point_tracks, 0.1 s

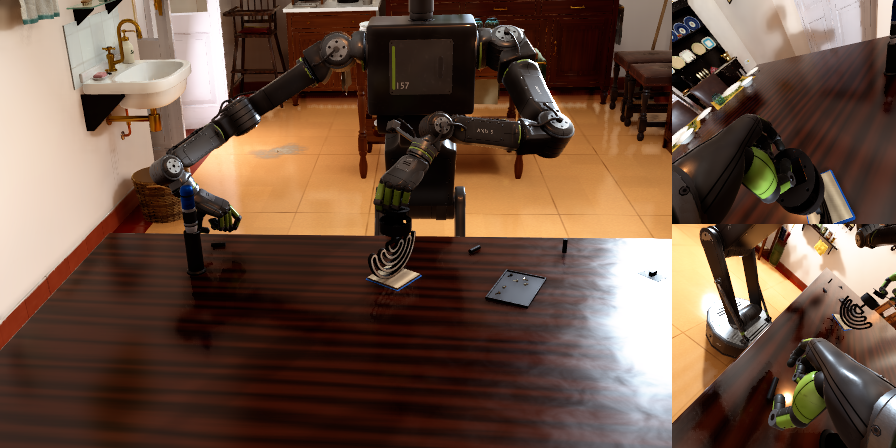R -306 26 1945, 5 88 47, 100 -6 0, 28, tips 16 17 107, 16 77 107, 6 44 74, -10 40 66, -21 39 60. L 115 -25 1675, -18 91 38, 61 -20 77, 4, tips 17 -33 106, 18 -61 108, 6 -44 66, -10 -42 59, -22 -40 54. Base. Camera 828, -4 -92 -40
0: (212.1, 191.6, 1.889)
1: (208.7, 233.4, 1.945)
2: (227.1, 232.4, 1.945)
3: (0.016, 0.017, 0.107)
4: (0.016, 0.077, 0.107)
5: (0.006, 0.044, 0.074)
6: (-0.010, 0.040, 0.066)
7: (-0.021, 0.039, 0.060)
10: (397.5, 162.0, 1.629)
11: (389.3, 211.1, 1.684)
12: (383.2, 213.1, 1.665)
13: (0.017, -0.033, 0.106)
14: (0.018, -0.061, 0.108)
15: (0.006, -0.044, 0.066)
16: (-0.010, -0.042, 0.059)
17: (-0.022, -0.040, 0.054)
base: (0.000, 0.000, 0.000)

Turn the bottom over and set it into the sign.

0: (212.3, 195.3, 1.894)
1: (208.1, 237.1, 1.949)
2: (226.5, 236.1, 1.951)
5: (0.006, 0.044, 0.075)
7: (-0.021, 0.039, 0.059)
10: (397.6, 162.0, 1.629)
11: (388.7, 211.3, 1.682)
12: (383.8, 212.9, 1.667)
13: (0.018, -0.035, 0.105)
14: (0.018, -0.059, 0.106)
15: (0.006, -0.044, 0.067)
16: (-0.011, -0.042, 0.059)
17: (-0.021, -0.040, 0.054)
